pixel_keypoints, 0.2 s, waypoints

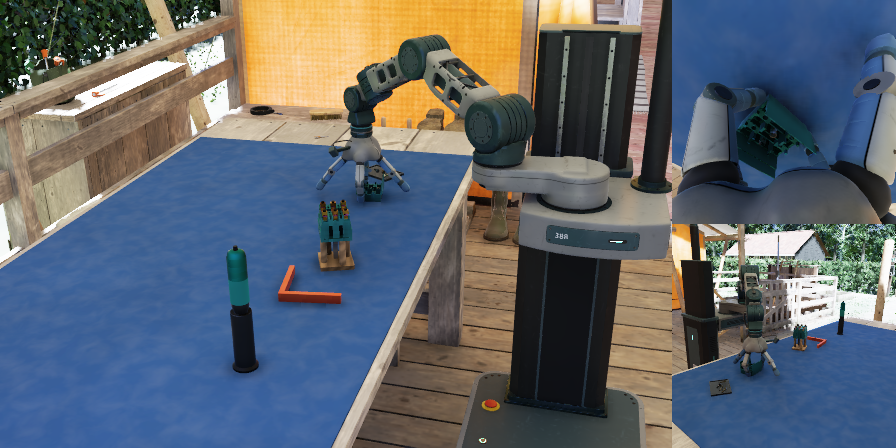R 73 -92 2230, 3 91 40, 13 -40 91, 72, tips 0 -45 158, 118 0 143, 0 46 158, -118 0 143. Base. Camera 823, -3 -92 -40

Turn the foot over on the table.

R525386499525455503527440496t500502500i499500501m500497499r499500499 B500500500
